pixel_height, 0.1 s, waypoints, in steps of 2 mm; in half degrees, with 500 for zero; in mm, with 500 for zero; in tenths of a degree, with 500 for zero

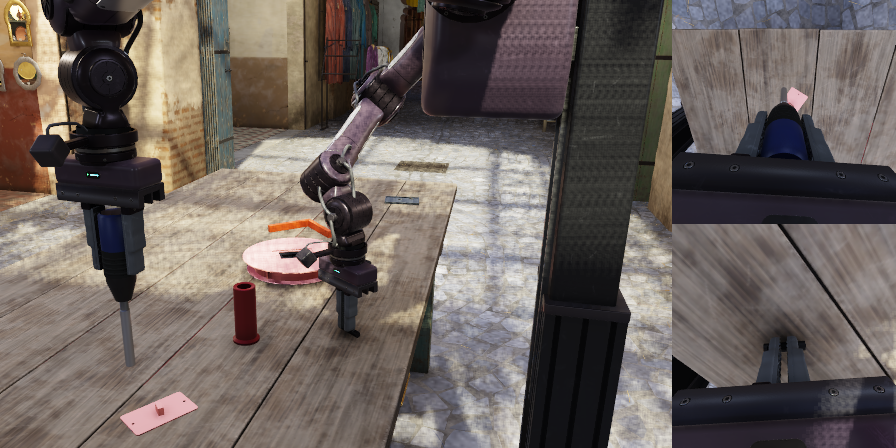R 23 489 971, 0 100 0, -64 0 77, 7. L -252 245 640, 0 100 0, -94 0 33, 37. Base. Camera 1273, 0 30 96, 100 -1 0

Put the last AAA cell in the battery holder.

R347322390500498500503 L117259514500500500463 B500500500
